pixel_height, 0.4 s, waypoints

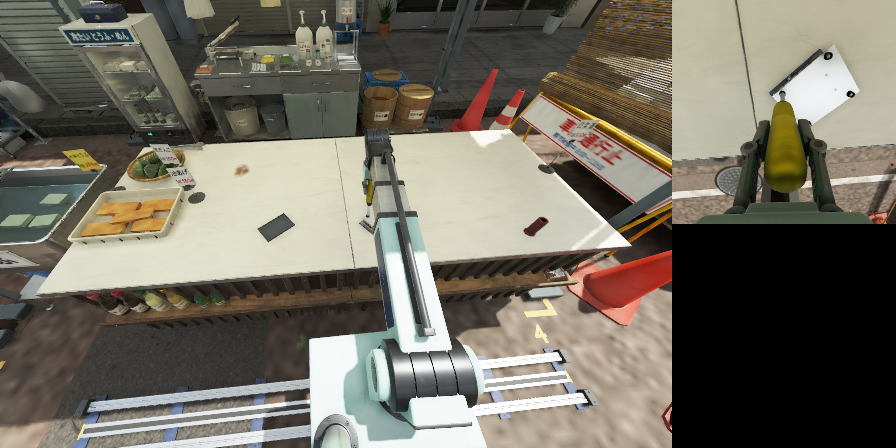R 143 634 663, 5 100 4, 99 -6 9, 35. Base. Head -5 52. Camera 852, 0 79 61, 100 0 0

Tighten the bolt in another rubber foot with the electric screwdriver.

R370189214500500500465 B500500500
